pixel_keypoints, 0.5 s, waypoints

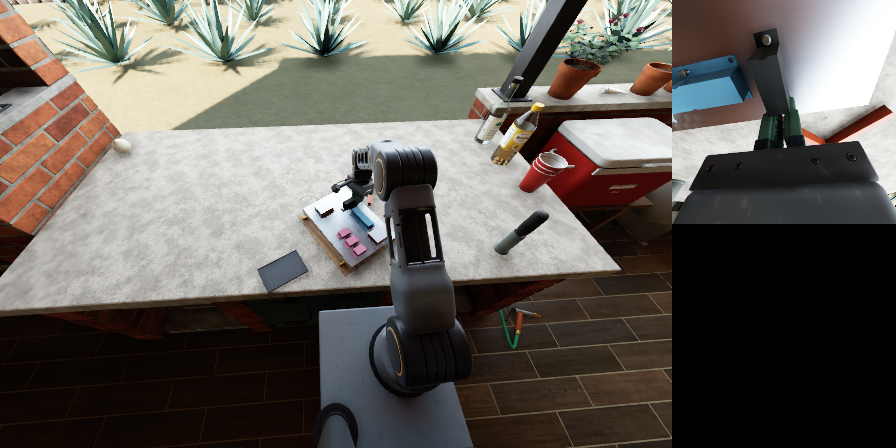R 87 -100 888, -3 60 80, -58 -66 48, 6. Base. Head -4 54. Camera 716, 0 -59 -81

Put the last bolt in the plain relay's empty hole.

R524427501522463504520460498 B500500500 E499500
